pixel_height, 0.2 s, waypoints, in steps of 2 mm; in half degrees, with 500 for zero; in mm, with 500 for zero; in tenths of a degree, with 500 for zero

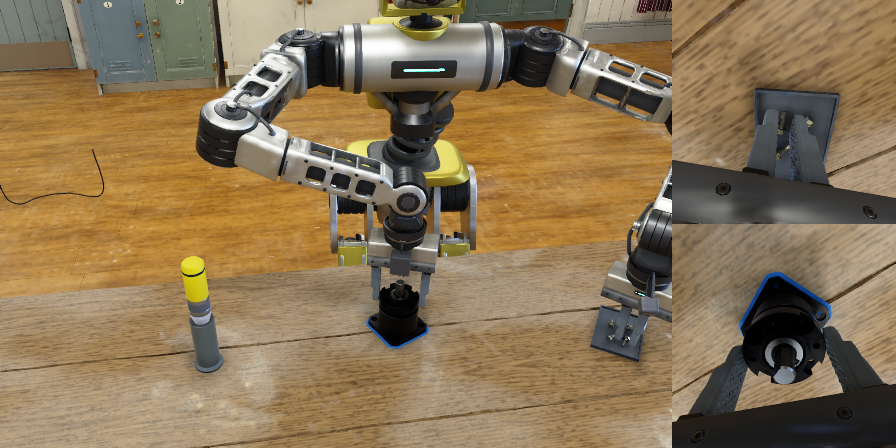R 107 701 806, 0 100 -1, 98 0 -20, 68. L 490 742 752, 0 100 0, -80 0 60, 12. Base. Camera 1535, 0 57 82, 100 0 0

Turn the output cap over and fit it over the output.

R398298412500500500490 L626333396500500500499 B500500500
